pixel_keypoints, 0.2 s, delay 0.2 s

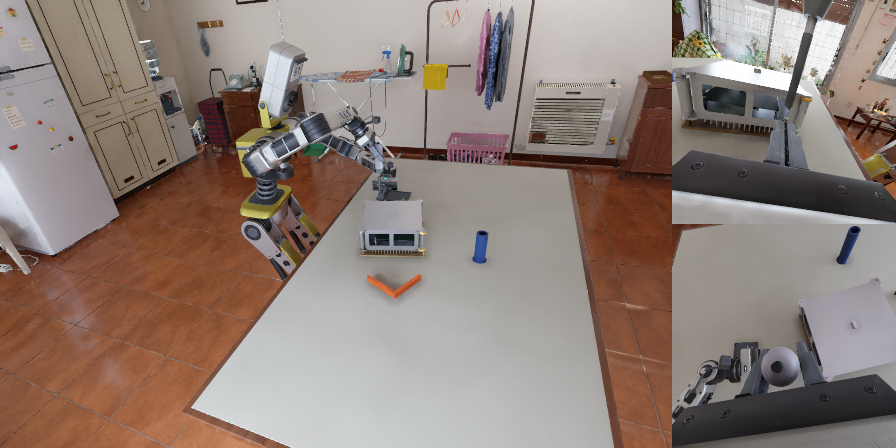R 183 -273 1563, 64 71 29, -21 52 -83, 35. L 197 -123 1684, -28 60 -75, -95 -8 30, 2. Base. Camera 873, -9 -85 -52

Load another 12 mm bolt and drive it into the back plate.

R526363502545394497543400507 L549435500539456501547457499 B500500500
